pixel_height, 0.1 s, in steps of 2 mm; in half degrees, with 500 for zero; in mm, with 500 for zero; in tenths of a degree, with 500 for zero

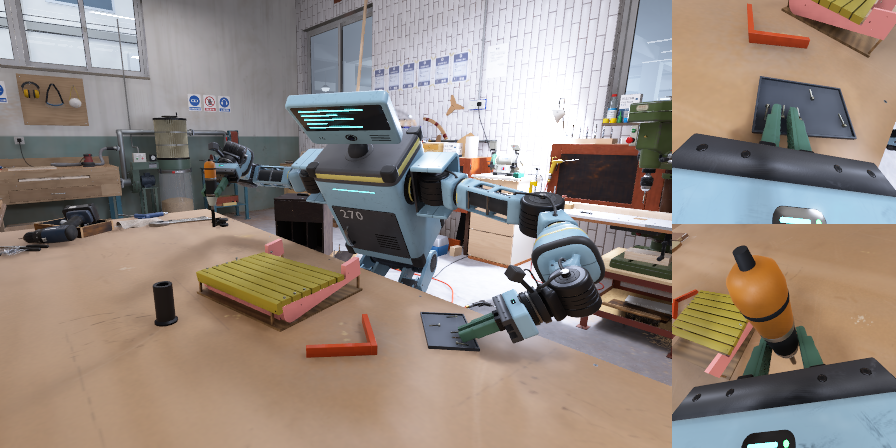R -397 164 1206, -18 57 -81, -98 -1 21, 35. L 256 375 690, -84 50 20, 23 -1 97, 10. Base. Camera 1153, 0 22 98, 100 0 0

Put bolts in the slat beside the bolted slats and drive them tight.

R210191495500500500465 L465332389500500500490
